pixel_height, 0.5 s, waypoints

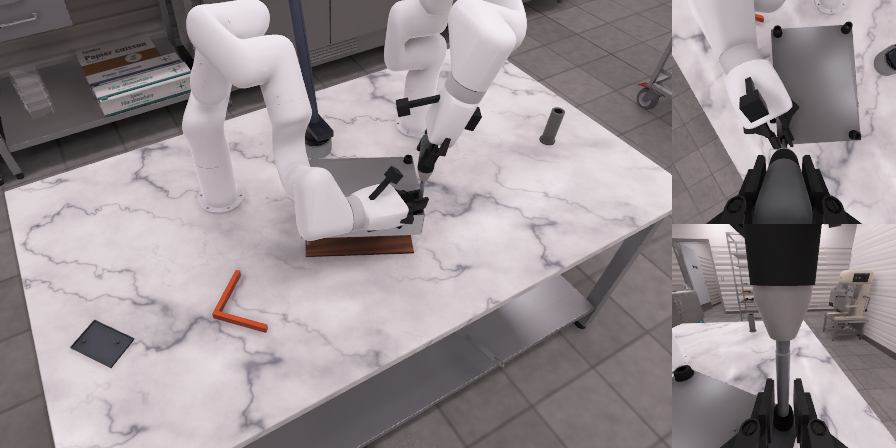R 179 852 825, 89 18 41, 42 1 -91, 19. L 193 708 831, -30 95 1, 2 0 100, 36. Camera 1049, 0 75 66, 100 0 0

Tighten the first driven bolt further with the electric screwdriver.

R414200197500500500481 L428149342500500500490
